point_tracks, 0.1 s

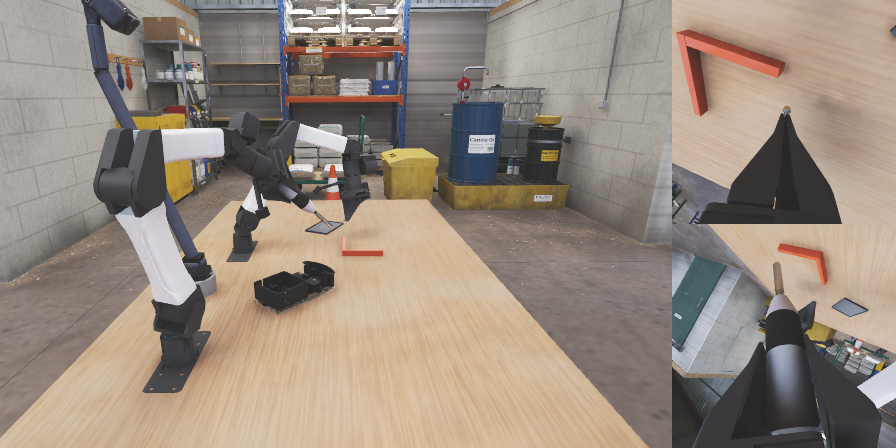R -109 -70 1054, 58 28 76, -76 51 39, 36. L 39 -21 1476, 17 99 -1, 3 1 100, 2. Camera 498, -1 -96 -30
0: (257.8, 177.8, 0.962)
1: (300.2, 189.1, 1.043)
2: (284.1, 201.1, 1.065)
10: (340.2, 183.6, 1.478)
11: (346.0, 217.1, 1.487)
12: (346.0, 217.0, 1.465)

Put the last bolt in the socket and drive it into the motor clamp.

0: (257.9, 177.7, 0.963)
1: (298.7, 190.2, 1.045)
2: (285.5, 200.0, 1.063)
10: (342.6, 184.1, 1.448)
11: (348.3, 218.4, 1.448)
12: (348.8, 217.8, 1.428)
